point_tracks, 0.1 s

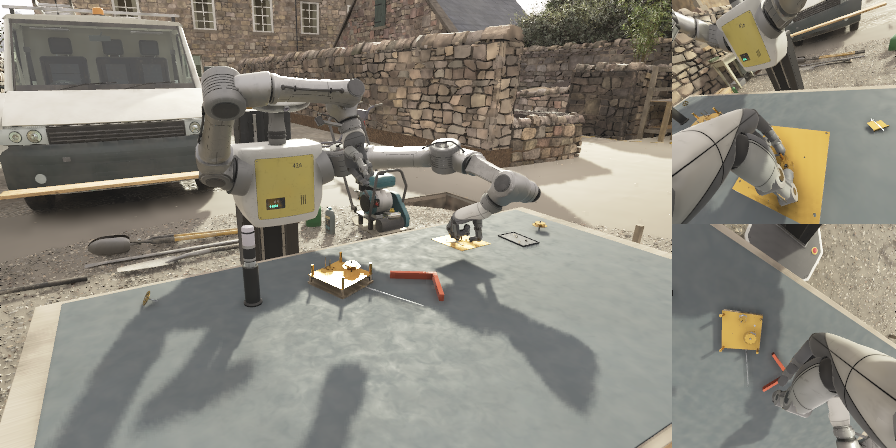R 82 -125 1140, 38 71 -59, 3 63 78, 1, tips 16 38 134, 17 64 135, 7 47 80, -11 44 71. L 401 50 1297, 9 85 53, 95 9 -31, 13, tips 16 -30 122, 18 -72 124, 7 -48 72, -11 -45 63. Base. Camera 549, -1 -94 -33
0: (347.5, 150.7, 1.211)
1: (365.1, 174.6, 1.132)
2: (364.9, 180.2, 1.149)
3: (0.016, 0.038, 0.134)
4: (0.017, 0.064, 0.135)
5: (0.007, 0.047, 0.080)
6: (-0.011, 0.044, 0.071)
10: (466.3, 205.6, 1.234)
11: (469.0, 239.5, 1.292)
12: (457.8, 238.4, 1.303)
13: (0.016, -0.030, 0.122)
14: (0.018, -0.072, 0.124)
15: (0.007, -0.048, 0.072)
16: (-0.011, -0.045, 0.063)
base: (0.000, 0.000, 0.000)

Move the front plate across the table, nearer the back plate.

0: (347.4, 150.7, 1.211)
1: (365.0, 174.6, 1.132)
2: (364.8, 180.2, 1.149)
4: (0.017, 0.063, 0.135)
5: (0.007, 0.047, 0.079)
6: (-0.011, 0.044, 0.070)
10: (462.9, 205.0, 1.233)
11: (465.1, 239.1, 1.290)
12: (458.5, 238.1, 1.299)
13: (0.017, -0.036, 0.121)
14: (0.019, -0.067, 0.122)
16: (-0.011, -0.045, 0.064)
